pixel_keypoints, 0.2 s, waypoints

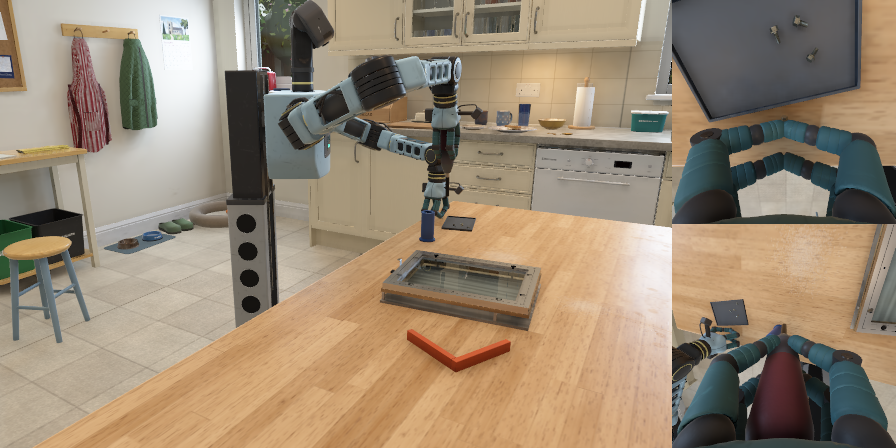R 296 -187 1370, 13 86 49, -39 50 -78, 7, tips 19 -11 129, 19 12 129, -19 10 128, -19 -11 129. L 335 -13 1734, 1 96 28, -55 24 -80, 0, tips 19 5 108, 19 -5 108, -19 -5 108, -19 5 108. Base. Camera 485, -1 -96 -28

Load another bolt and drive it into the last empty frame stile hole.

R608328500610391497608396502t498509497i503480489m503485492r503520489 L599440501595493501600492498t500491492i500514488m500514487r500486487 B500500500
